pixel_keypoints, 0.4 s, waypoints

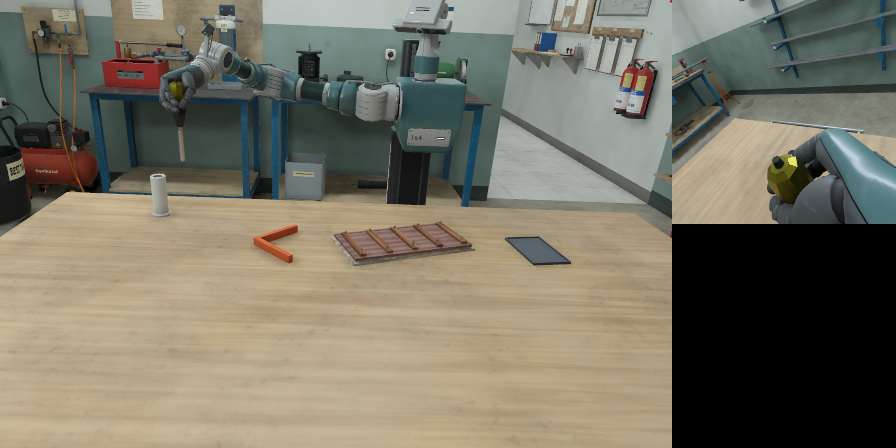R -380 -286 1219, 19 83 -52, -97 8 -24, 0, tips 15 38 122, 24 51 124, 2 50 124, -10 43 55, -22 42 51. Base. Camera 527, 4 -92 -38

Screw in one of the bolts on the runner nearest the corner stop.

R360278475377329481369329478t505533484i494480490m503489494r500499502l501499500 B500500500
